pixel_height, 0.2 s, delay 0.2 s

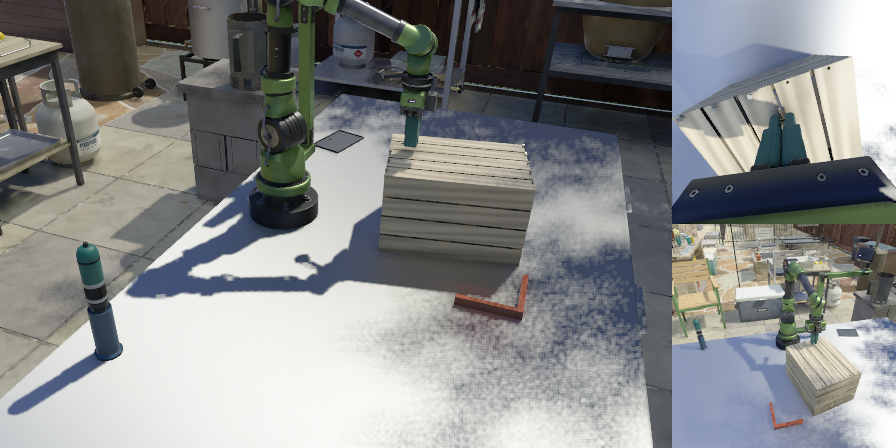R 187 529 1258, 0 100 0, 29 0 96, 6. Camera 745, 2 51 86, 100 -3 0

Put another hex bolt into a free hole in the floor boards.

R411143205500500500494
